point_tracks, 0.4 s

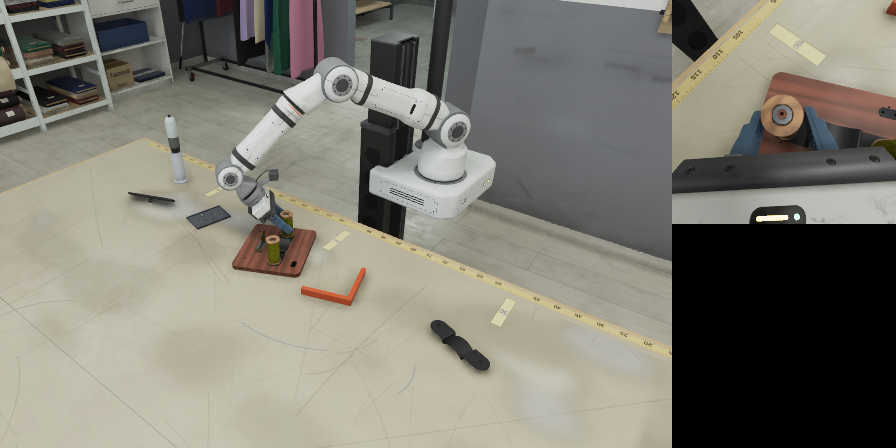R -140 -1 1427, 64 59 50, 14 55 -82, 47. Base. Camera 844, 0 -83 -55
0: (256.3, 197.3, 1.367)
1: (285.6, 216.6, 1.455)
2: (287.0, 229.3, 1.400)
base: (0.000, 0.000, 0.000)

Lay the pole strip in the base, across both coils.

0: (250.5, 191.0, 1.355)
1: (280.3, 210.8, 1.442)
2: (281.5, 223.5, 1.388)
